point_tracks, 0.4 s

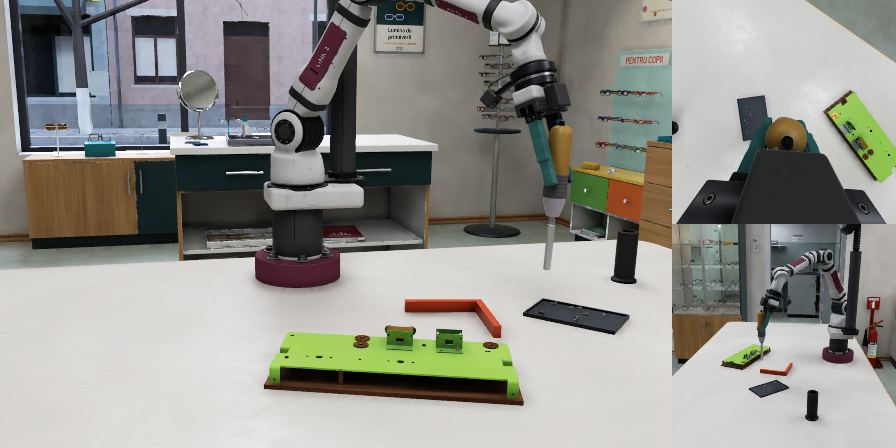R 337 -72 1047, 21 97 -9, -76 10 -64, 34. Camera 385, 1 -98 -20
0: (538.6, 99.9, 1.058)
1: (567.0, 174.7, 1.064)
2: (547.1, 176.6, 1.029)

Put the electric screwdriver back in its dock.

0: (564.2, 91.2, 1.116)
1: (587.7, 161.7, 1.122)
2: (584.3, 162.6, 1.105)
